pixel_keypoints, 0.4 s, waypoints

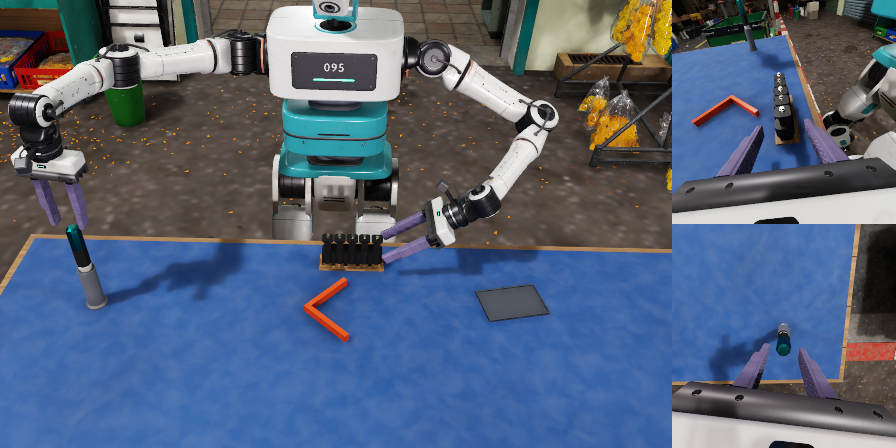R -559 -8 1309, -1 77 64, -98 -13 14, 53. L 127 54 1538, -84 41 35, 2 -63 78, 76. Base. Camera 1082, 1 -77 -64

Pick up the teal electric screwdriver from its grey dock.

R228468539257537537229530537 L569517514527531509528562520 B500500500
